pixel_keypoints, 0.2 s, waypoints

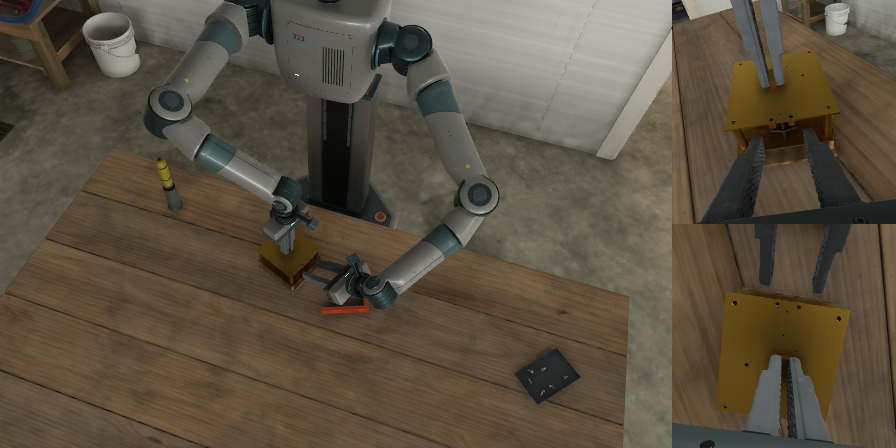R -140 67 1607, -6 54 84, -64 63 -45, 7. L -63 130 1597, -67 -15 73, 64 -62 46, 43. Base. Camera 1468, 2 -57 -82

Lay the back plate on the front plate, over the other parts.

R450500499452531498448537500 L505581500 B500500500
